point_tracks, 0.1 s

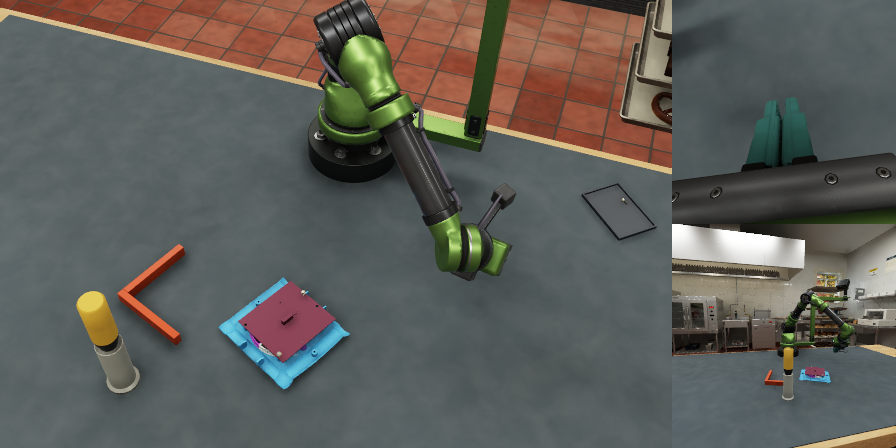R 233 37 1185, 34 3 94, 87 38 -33, 6. Camera 993, 0 -65 -76
0: (469.9, 247.0, 1.072)
1: (475.5, 243.5, 1.189)
2: (491.1, 250.0, 1.180)

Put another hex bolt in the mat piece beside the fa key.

0: (422.1, 257.2, 1.062)
1: (458.7, 255.1, 1.162)
2: (469.8, 265.8, 1.148)
